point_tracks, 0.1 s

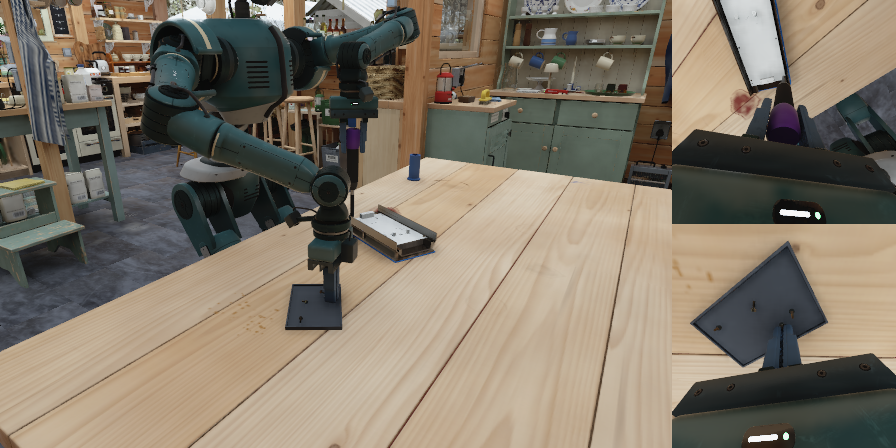R -8 131 829, 0 93 36, 33 -34 88, 2. L 41 -186 1085, 0 93 36, -100 3 -6, 35. Base. Camera 436, 0 -93 -36
0: (330.3, 233.7, 0.786)
1: (328.5, 296.2, 0.819)
2: (332.6, 290.6, 0.839)
10: (352.6, 95.6, 1.042)
11: (340.8, 146.9, 1.083)
12: (363.1, 146.6, 1.087)
base: (0.000, 0.000, 0.000)

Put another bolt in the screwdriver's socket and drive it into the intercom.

0: (330.3, 231.0, 0.784)
1: (328.7, 293.6, 0.818)
2: (332.4, 288.4, 0.836)
10: (352.5, 95.6, 1.042)
11: (347.9, 146.8, 1.085)
12: (356.1, 146.7, 1.086)
